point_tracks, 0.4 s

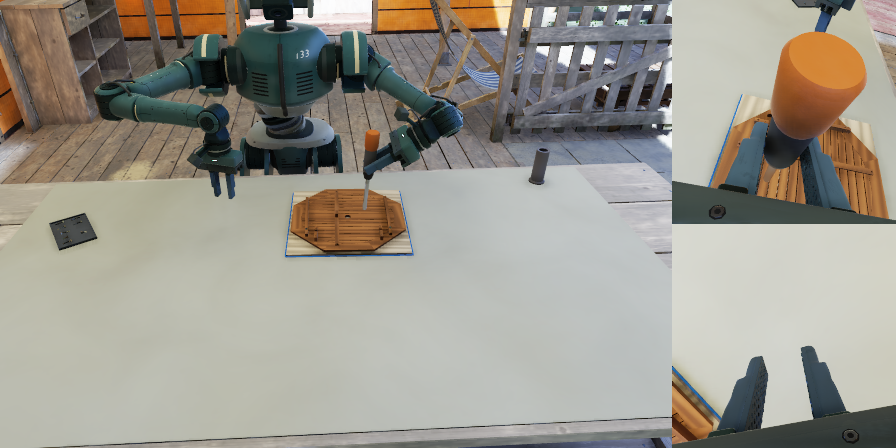R -297 -84 1377, 1 83 55, -95 -16 26, 30. L 82 -143 1261, -84 46 30, -1 -57 82, 29. Base. Camera 793, -1 -83 -55
0: (217.5, 150.5, 1.310)
1: (232.0, 192.8, 1.370)
2: (215.1, 190.1, 1.383)
10: (412.0, 139.5, 1.224)
11: (368.1, 159.7, 1.281)
12: (369.4, 169.2, 1.241)
base: (0.000, 0.000, 0.000)

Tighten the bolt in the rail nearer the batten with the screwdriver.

0: (217.4, 150.6, 1.310)
1: (232.0, 192.9, 1.371)
2: (215.1, 190.2, 1.383)
10: (378.7, 141.2, 1.200)
11: (336.8, 159.6, 1.262)
12: (335.1, 163.3, 1.245)
